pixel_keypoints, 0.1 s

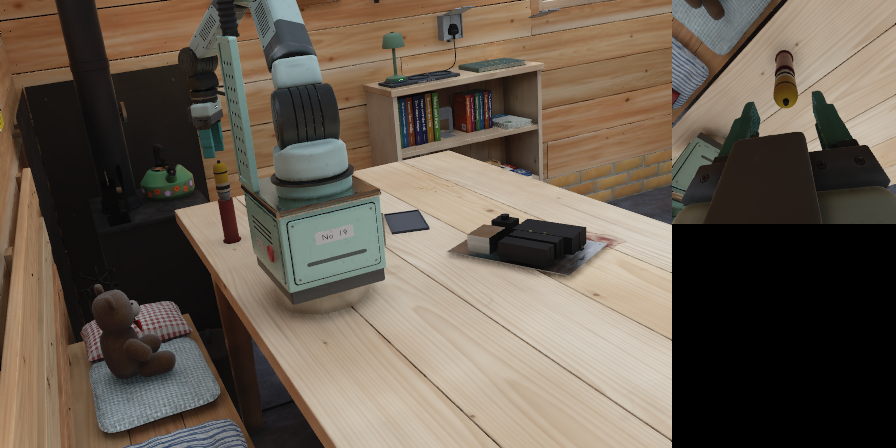R -309 -187 1790, 11 94 33, 14 -34 93, 64. Camera 622, -11 -94 -33

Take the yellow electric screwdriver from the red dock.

R370318500373394500383382500
